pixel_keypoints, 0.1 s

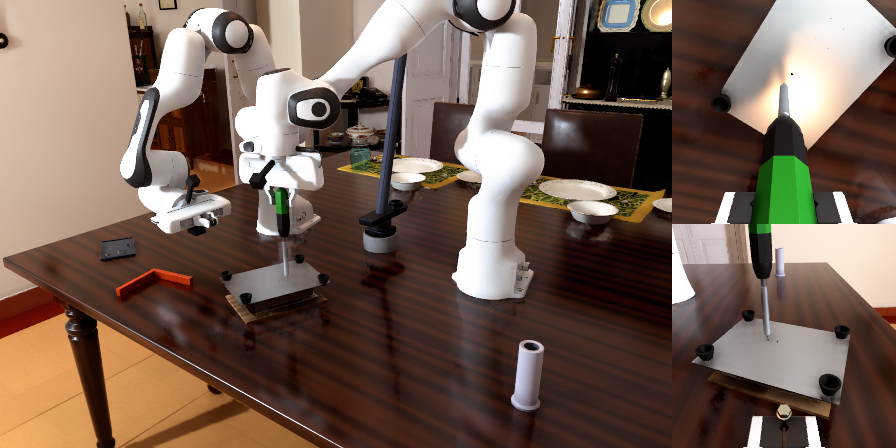R -321 -5 1417, 75 31 -58, -66 28 -70, 2. L -122 -55 1258, 2 95 32, -90 -12 42, 28. Camera 632, -2 -94 -35

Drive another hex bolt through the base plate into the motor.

R347475500377495498372496502 L443385500442462495450463505
